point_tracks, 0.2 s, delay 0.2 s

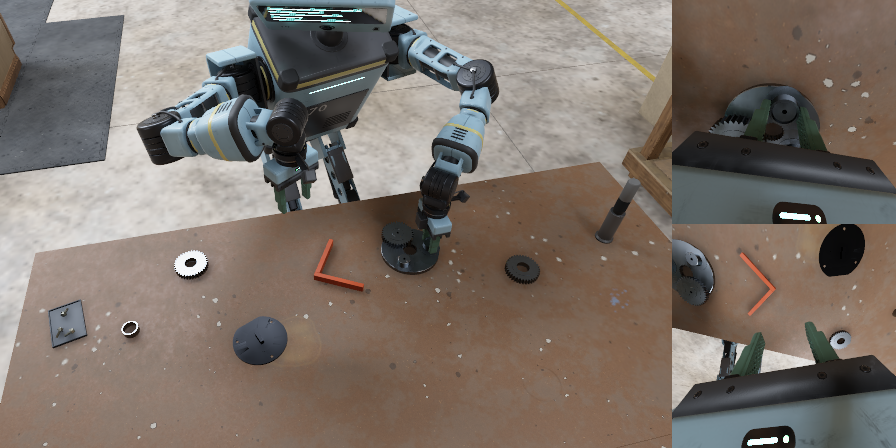R -93 -53 1141, 0 69 73, -74 49 -46, 57. L 252 50 1385, 1 69 72, 24 70 -67, 37. Base. Camera 1078, -1 -69 -73
0: (289.6, 156.7, 1.054)
1: (306.6, 190.9, 1.159)
2: (279.6, 207.3, 1.123)
10: (434.4, 209.9, 1.298)
11: (432.7, 249.4, 1.365)
12: (424.9, 234.0, 1.404)
base: (0.000, 0.000, 0.000)

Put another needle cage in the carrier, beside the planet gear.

0: (289.8, 156.7, 1.054)
1: (306.7, 190.8, 1.159)
2: (279.7, 207.3, 1.124)
10: (433.5, 212.0, 1.304)
11: (431.0, 249.4, 1.376)
12: (424.9, 237.4, 1.406)
